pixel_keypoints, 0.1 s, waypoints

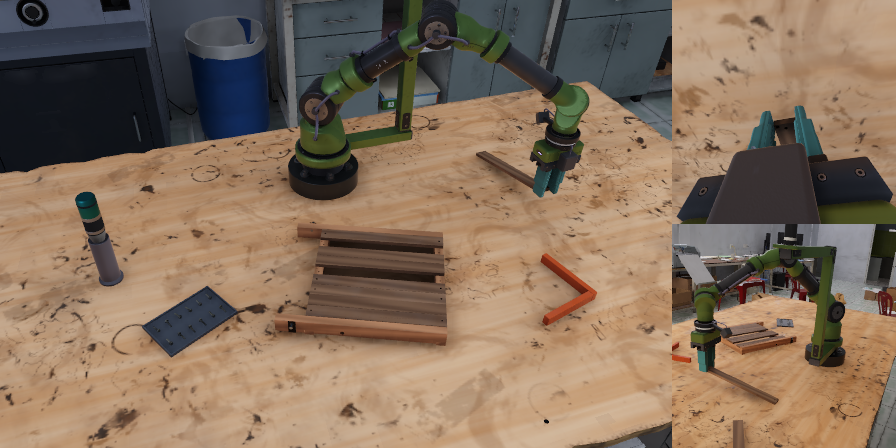R 470 -81 1347, -1 75 66, -93 23 -29, 27. Camera 857, 0 -77 -64

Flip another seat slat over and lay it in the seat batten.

R728343470719408476704413477
